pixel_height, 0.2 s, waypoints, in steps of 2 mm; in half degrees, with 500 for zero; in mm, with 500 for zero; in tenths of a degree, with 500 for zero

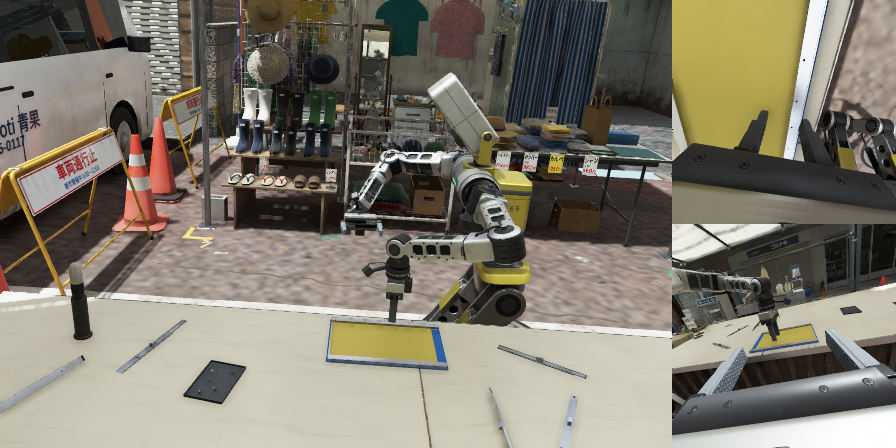R 123 678 1784, 4 -1 -100, -100 1 -4, 110. L 203 797 1449, -1 100 0, 15 0 99, 44. Base. Camera 1608, 2 34 94, 100 -5 0

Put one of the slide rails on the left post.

R362231465 L401316411500518499500 B500500500
